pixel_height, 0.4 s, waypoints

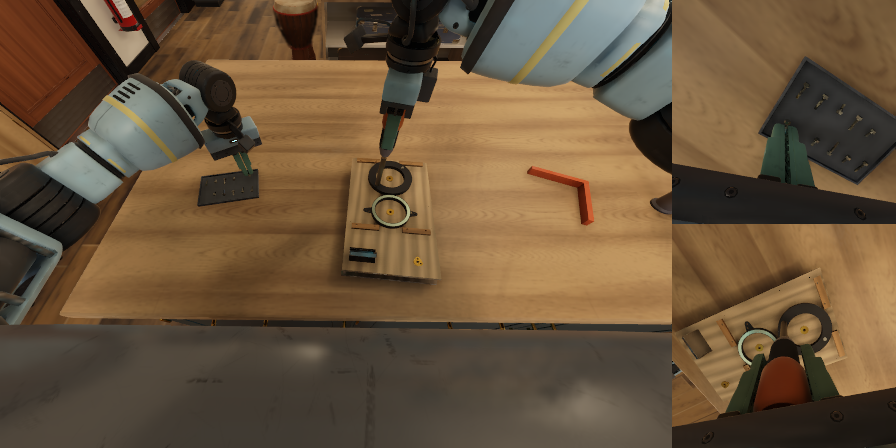R 100 289 367, -1 100 1, 27 0 96, 37. L -229 447 431, 1 100 0, -88 0 -48, 2. Base. Camera 476, 0 86 51, 100 0 0

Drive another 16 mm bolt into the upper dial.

R389135183500500499464 L266169049496472482498 B500500500
